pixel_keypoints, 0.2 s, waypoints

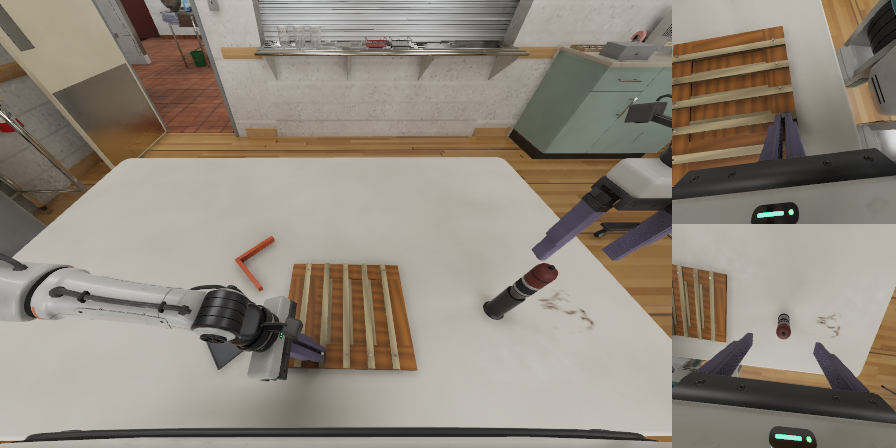R 413 46 381, 0 67 75, 100 0 0, 114. L -43 286 496, 48 59 65, -2 74 -67, 6. Base. Head 0 48. Camera 589, 0 -67 -74

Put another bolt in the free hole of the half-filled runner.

L446670502479707491480676511
